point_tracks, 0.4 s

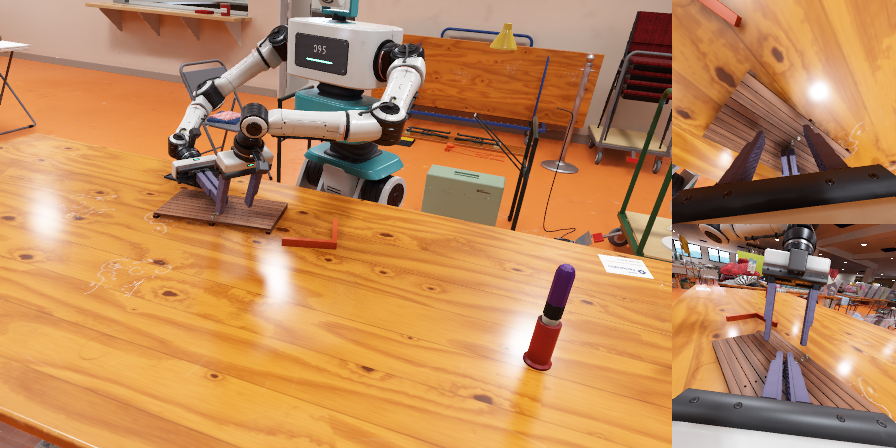R -304 -67 1288, 60 62 -51, -76 24 -60, 6. L -258 -49 1239, -31 69 66, -76 24 -60, 71. Base. Camera 570, 7 -89 -44
0: (199.8, 172.1, 1.349)
1: (224.8, 196.6, 1.296)
2: (216.0, 198.7, 1.280)
10: (242.2, 167.7, 1.160)
11: (217.5, 207.6, 1.211)
12: (249.2, 200.0, 1.266)
base: (0.000, 0.000, 0.000)

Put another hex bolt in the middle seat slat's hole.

0: (199.9, 173.5, 1.351)
1: (223.9, 198.3, 1.296)
2: (217.1, 199.9, 1.284)
